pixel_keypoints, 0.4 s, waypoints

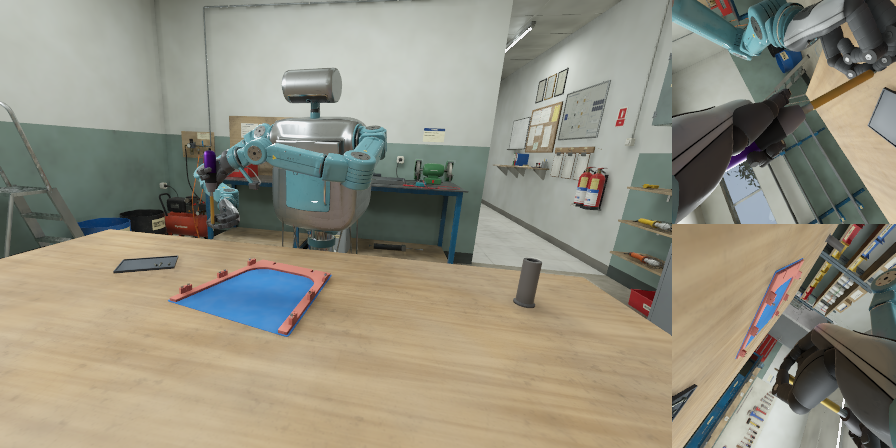R -383 8 937, -42 38 -82, 91 13 -40, 0, tips 18 41 106, 19 53 108, 6 45 62. L -421 -129 884, -84 42 -34, 44 18 -88, 0, tips 66 -95 79, 21 -30 75, 5 -27 62. Base. Camera 353, 4 -97 -24

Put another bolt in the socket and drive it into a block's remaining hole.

R402482500372502502379503498t501504497i501494496 L395409499355431495355430504t499500501i500500492m500495495
